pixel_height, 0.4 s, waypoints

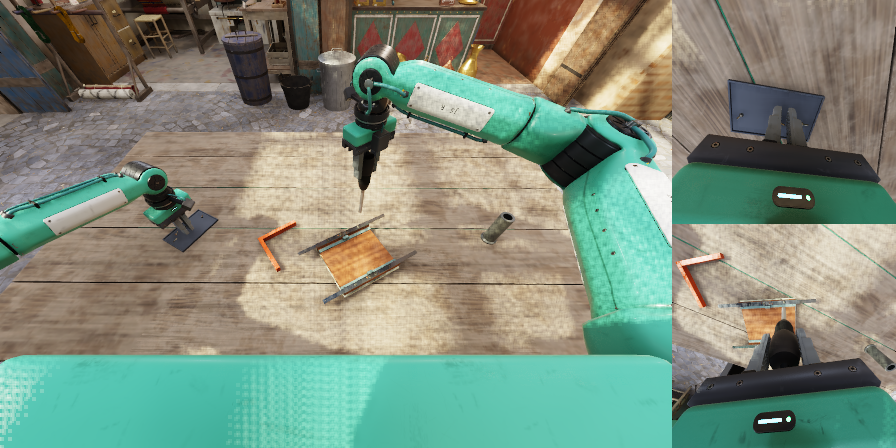R 72 370 454, 1 100 -1, 81 0 59, 37. L -472 596 442, 0 100 -1, -48 -1 -88, 9. Base. Head 0 52. Camera 634, 0 79 61, 100 0 0

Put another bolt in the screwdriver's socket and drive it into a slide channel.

R364168266500500500491 L181232039500408500501 B500500500 E500500
